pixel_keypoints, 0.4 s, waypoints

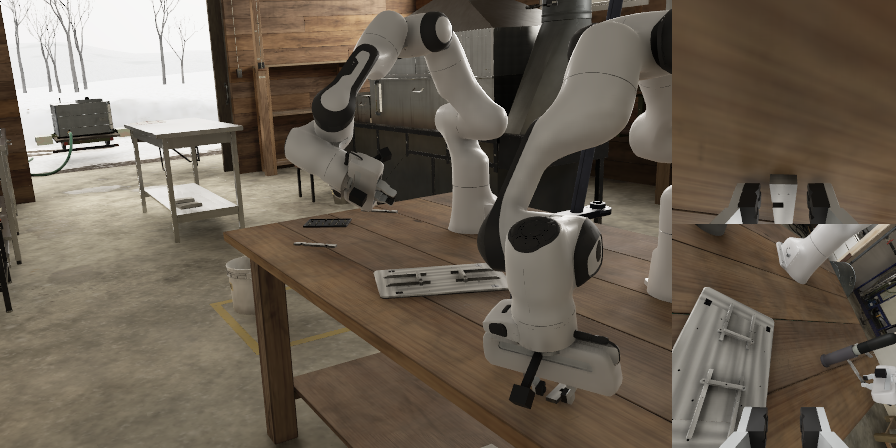R 127 -64 1510, 86 48 -19, 3 -41 -91, 22. L 334 256 989, 24 87 42, -75 -11 65, 31. Camera 523, -6 -97 -24

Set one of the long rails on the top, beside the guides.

R509422500 L707653500709744490721749510
